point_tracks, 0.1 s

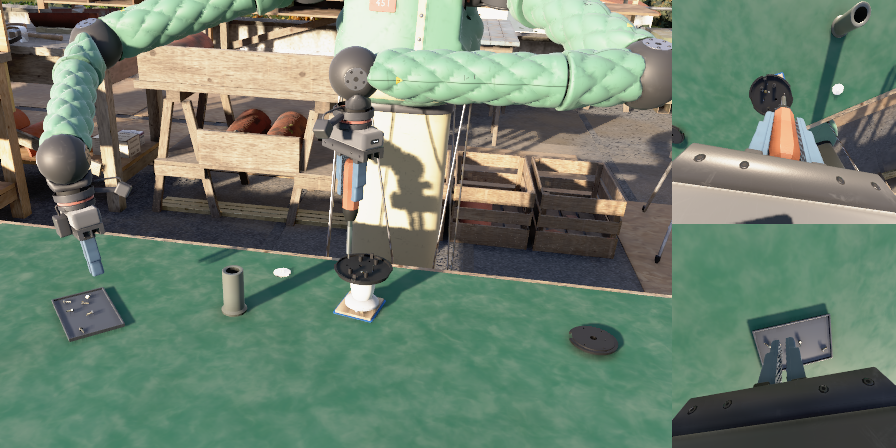R -446 81 1199, 14 93 33, 56 20 -80, 8. L 25 -59 1153, -3 91 42, -63 -35 69, 29. Base. Camera 668, 3 -91 -42
0: (76.9, 205.6, 1.160)
1: (92.8, 264.6, 1.210)
2: (96.7, 268.3, 1.188)
10: (352.1, 124.6, 1.103)
11: (340.6, 185.7, 1.170)
12: (358.2, 194.1, 1.137)
base: (0.000, 0.000, 0.000)

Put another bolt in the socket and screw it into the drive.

0: (61.2, 214.9, 1.153)
1: (77.9, 270.9, 1.214)
2: (80.2, 276.8, 1.190)
10: (352.3, 124.1, 1.103)
11: (345.8, 187.6, 1.160)
12: (353.0, 191.0, 1.146)
